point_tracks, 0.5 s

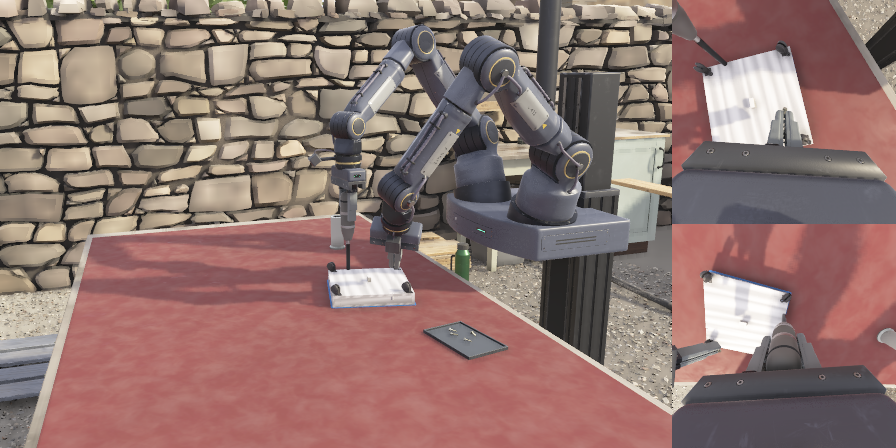R 31 -24 1612, 1 97 23, -39 -21 90, 36. L 138 90 1498, 3 71 70, 97 15 -20, 2. Base. Camera 531, -2 -97 -24
0: (346.9, 166.4, 1.584)
1: (351.7, 215.7, 1.587)
2: (342.8, 211.4, 1.637)
10: (395.3, 225.0, 1.414)
11: (398.1, 261.8, 1.496)
12: (389.0, 260.3, 1.501)
base: (0.000, 0.000, 0.000)

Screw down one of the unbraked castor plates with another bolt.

0: (347.0, 167.7, 1.585)
1: (348.6, 215.5, 1.604)
2: (345.4, 213.9, 1.622)
10: (383.3, 239.9, 1.461)
11: (385.9, 270.4, 1.553)
12: (377.5, 270.4, 1.553)
